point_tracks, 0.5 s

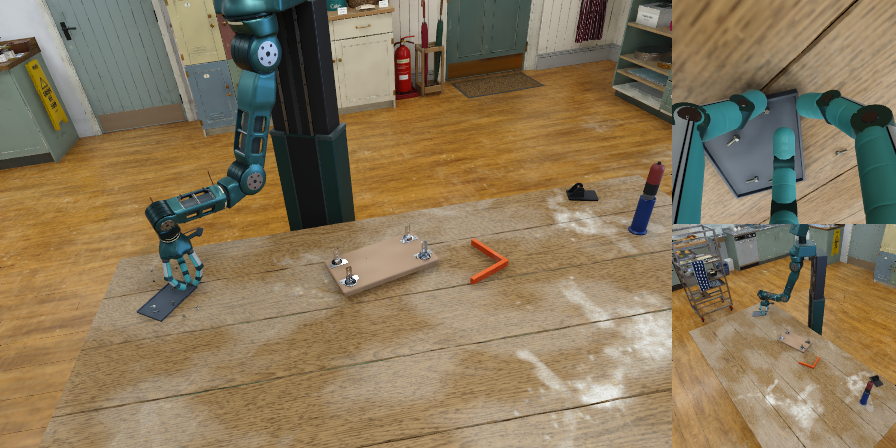R -433 169 1336, 21 90 37, 38 27 -88, 27, tips 0 -25 154, 17 10 153, -18 10 153. Base. Camera 870, -11 -82 -56
0: (173.2, 244.3, 1.291)
1: (186.6, 277.6, 1.356)
2: (188.2, 283.7, 1.315)
3: (0.000, -0.025, 0.154)
4: (0.017, 0.010, 0.153)
5: (-0.018, 0.010, 0.153)
base: (0.000, 0.000, 0.000)

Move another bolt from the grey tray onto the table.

0: (171.2, 243.6, 1.280)
1: (184.5, 278.1, 1.340)
2: (185.9, 283.0, 1.306)
3: (0.000, -0.012, 0.149)
